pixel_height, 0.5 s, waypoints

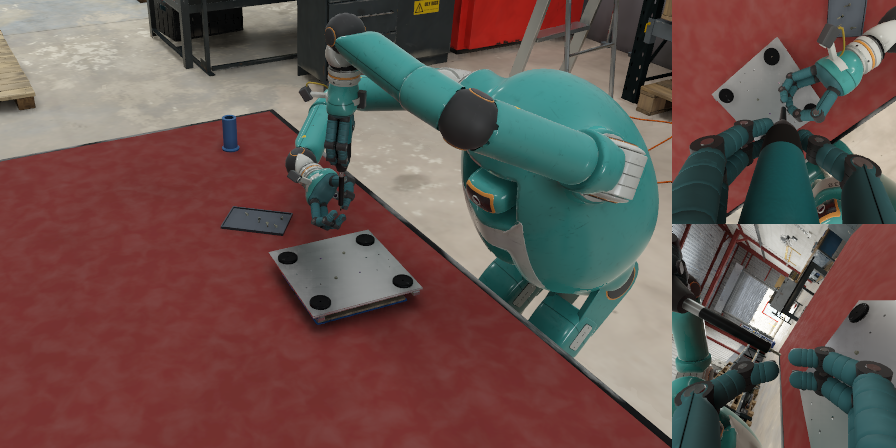R 31 765 1311, 39 0 -92, -52 83 -22, 8, tips 0 -13 129, 12 12 131, -12 12 131. L 25 635 1310, 0 100 -1, 27 1 96, 22, tips 0 20 145, 12 -19 146, -12 -20 146. Base. Camera 913, 1 52 86, 100 -2 0

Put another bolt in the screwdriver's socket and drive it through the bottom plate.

R327206136523498525499t500501500i500499500m500499500 L358184232499449500485t500467482i500524489m500526489 B500500500
